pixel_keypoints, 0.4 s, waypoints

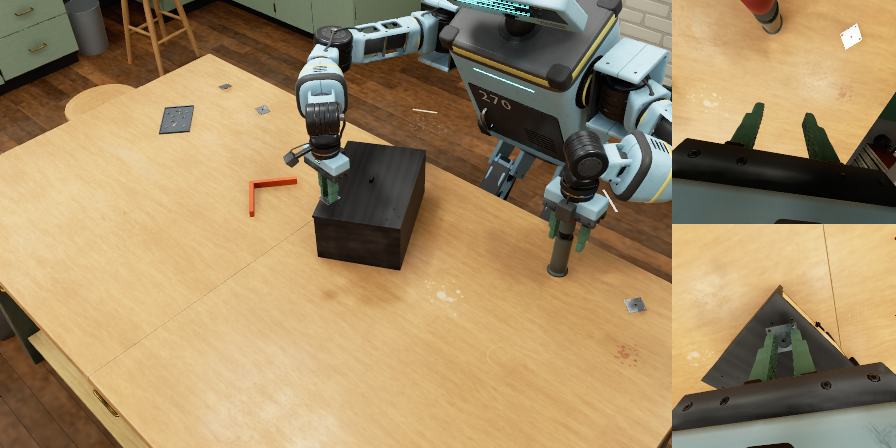R -16 -71 1629, 6 74 67, -64 -49 60, 19. L 468 29 1412, 6 74 67, 71 44 -55, 50. Base. Camera 1210, -6 -74 -67

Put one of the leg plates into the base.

R490400506495464509490458503 B500500500
